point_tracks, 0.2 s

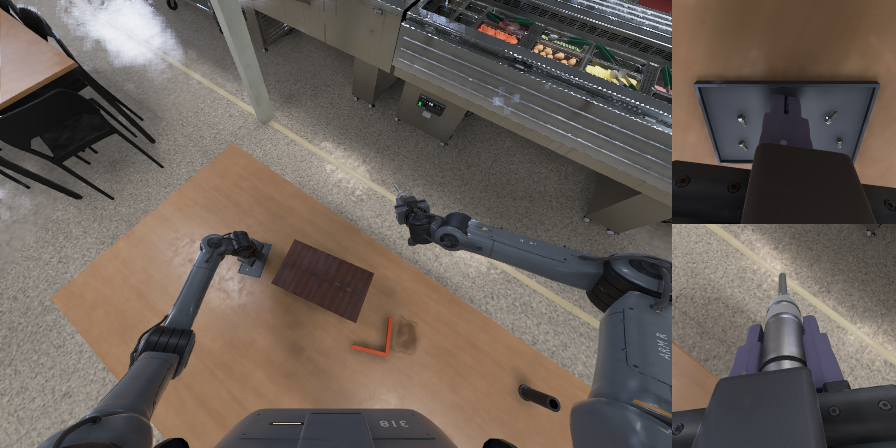R 241 -80 785, 4 -44 90, 97 -21 -15, 34. L -320 144 936, 0 37 93, -40 85 -34, 2. Base. Head 0 68. Camera 936, 0 -38 -93
0: (413.1, 214.2, 0.678)
1: (396.1, 202.0, 0.789)
2: (411.7, 198.5, 0.781)
10: (248.1, 249.8, 0.825)
11: (257.0, 259.7, 0.932)
12: (259.8, 255.0, 0.940)
base: (0.000, 0.000, 0.000)
head: (0.001, 1.186)

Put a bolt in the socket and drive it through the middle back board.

0: (412.3, 213.3, 0.676)
1: (400.2, 200.4, 0.785)
2: (406.0, 199.0, 0.782)
10: (247.7, 249.5, 0.821)
11: (256.8, 259.3, 0.929)
12: (259.4, 254.9, 0.936)
